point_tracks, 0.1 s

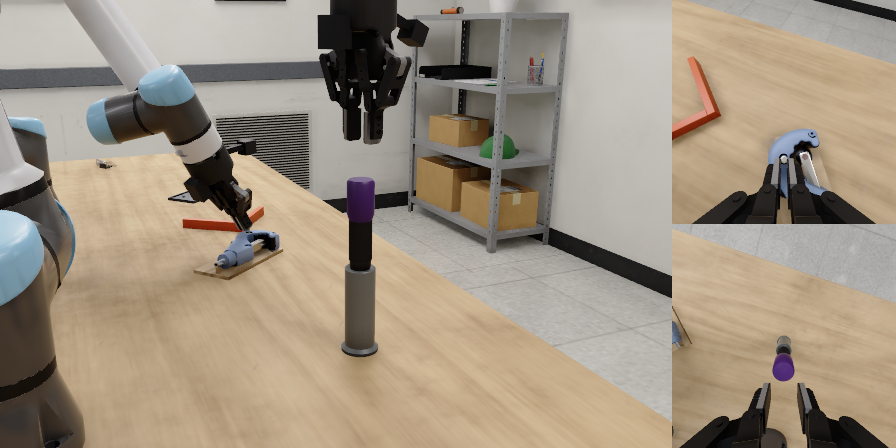R 31 -121 779, 0 96 29, 64 22 -74, 28. L -173 -12 1200, 34 74 58, 72 19 -67, 6. Camera 1163, 0 -96 -29
0: (362.4, 12.5, 0.744)
1: (347.9, 117.7, 0.797)
2: (375.5, 122.0, 0.761)
10: (209.0, 163.9, 1.130)
11: (243.7, 217.6, 1.191)
12: (234.7, 215.1, 1.208)

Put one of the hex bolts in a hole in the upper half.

10: (209.6, 164.5, 1.130)
11: (243.2, 217.9, 1.193)
12: (236.3, 215.9, 1.207)
